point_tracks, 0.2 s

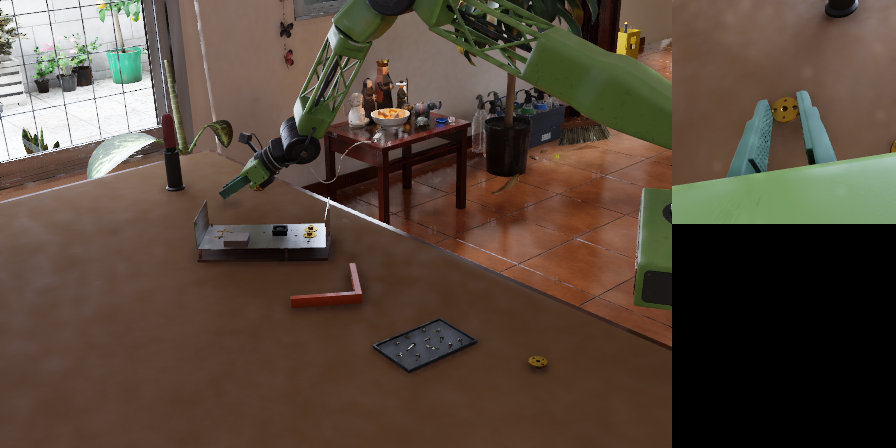R -277 -76 1987, -80 51 32, 12 -39 91, 28. Base. Camera 725, -4 -92 -39
0: (259.8, 166.2, 1.948)
1: (219.8, 195.8, 1.964)
2: (224.6, 188.8, 2.009)
base: (0.000, 0.000, 0.000)

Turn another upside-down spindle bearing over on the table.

0: (258.2, 159.7, 1.937)
1: (222.6, 194.4, 1.958)
2: (227.3, 187.4, 2.001)
